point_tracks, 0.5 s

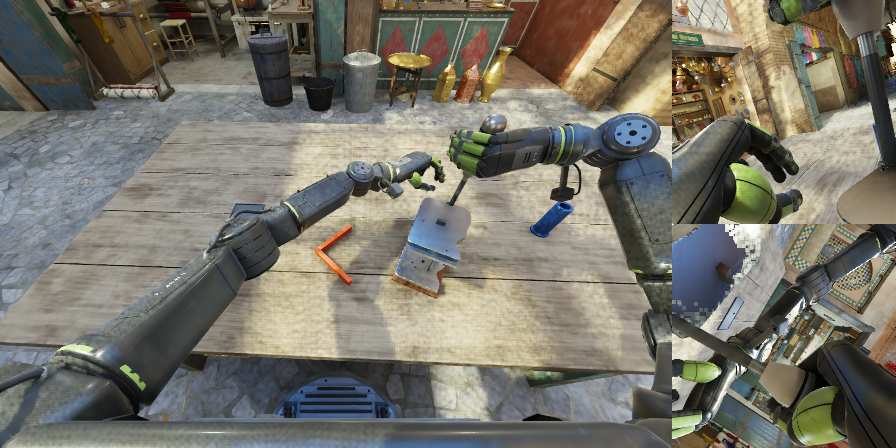R 236 -148 477, -55 -46 69, -80 53 -29, 0, tips 15 42 123, 21 49 124, 5 42 122, -12 47 122, -27 54 109. L 261 -110 630, 75 38 54, -55 82 18, 13, tips 15 -33 125, 24 -60 126, 6 -61 125, -10 -41 66, -21 -39 59. Base. Head 0 50. Camera 560, 0 -64 -77
0: (518.3, 167.1, 0.394)
1: (456.3, 147.1, 0.480)
2: (449.7, 151.5, 0.474)
3: (0.015, 0.042, 0.123)
4: (0.021, 0.049, 0.124)
5: (0.005, 0.042, 0.122)
6: (-0.012, 0.047, 0.122)
7: (-0.027, 0.054, 0.109)
10: (407.1, 157.4, 0.565)
11: (429.9, 186.7, 0.633)
12: (437.6, 176.2, 0.627)
13: (0.015, -0.033, 0.125)
14: (0.024, -0.060, 0.126)
15: (0.006, -0.061, 0.125)
16: (-0.010, -0.041, 0.066)
17: (-0.021, -0.039, 0.059)
base: (0.000, 0.000, 0.000)
head: (0.001, 0.872)

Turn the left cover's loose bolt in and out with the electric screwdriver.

0: (523.9, 167.1, 0.386)
1: (459.9, 147.0, 0.472)
2: (453.3, 151.5, 0.467)
3: (0.020, 0.066, 0.112)
4: (0.019, 0.026, 0.111)
5: (0.005, 0.040, 0.121)
7: (-0.027, 0.053, 0.109)
10: (407.0, 157.4, 0.565)
11: (429.9, 186.7, 0.633)
12: (437.5, 176.2, 0.627)
14: (0.024, -0.061, 0.126)
15: (0.007, -0.060, 0.126)
17: (-0.021, -0.040, 0.059)
